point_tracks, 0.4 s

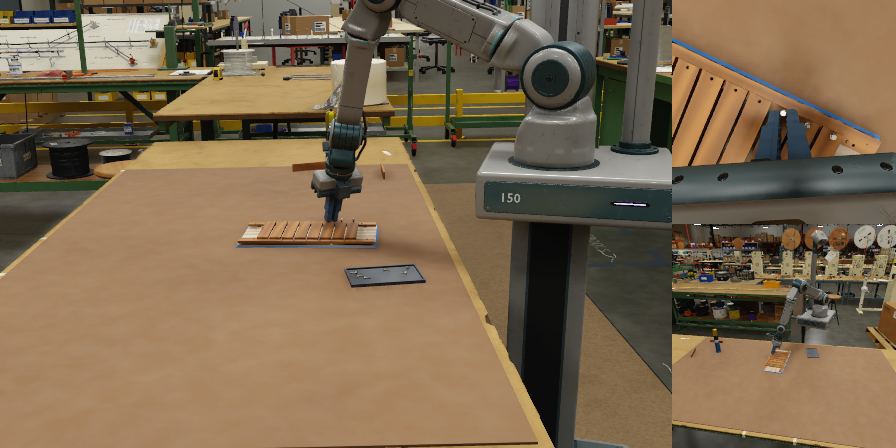R -11 -20 1863, -15 81 56, 90 -13 42, 6. Base. Camera 547, -2 -96 -28
0: (337.7, 172.3, 1.796)
1: (325.4, 215.5, 1.858)
2: (335.2, 214.1, 1.869)
base: (0.000, 0.000, 0.000)

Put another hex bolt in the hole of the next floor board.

0: (337.6, 173.2, 1.797)
1: (326.4, 216.2, 1.860)
2: (334.0, 215.1, 1.868)
